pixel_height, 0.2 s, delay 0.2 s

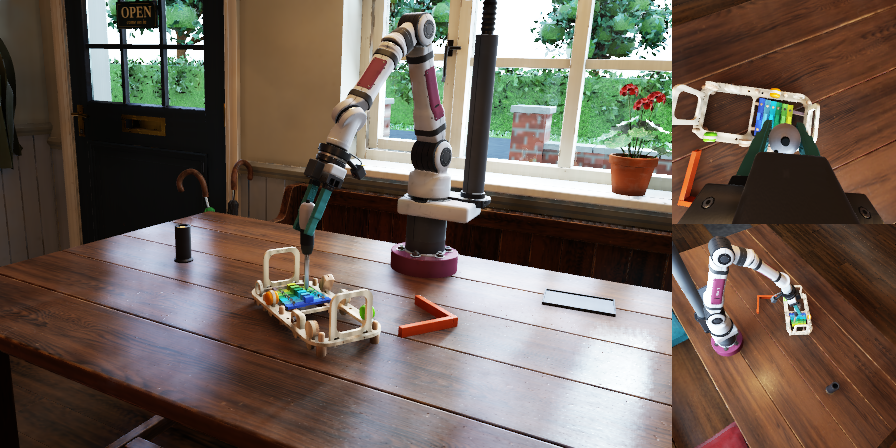R -55 301 1159, -35 91 -24, -55 1 84, 35. Camera 471, 1 24 97, 100 -3 0

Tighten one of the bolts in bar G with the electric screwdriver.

R303228167500500500490
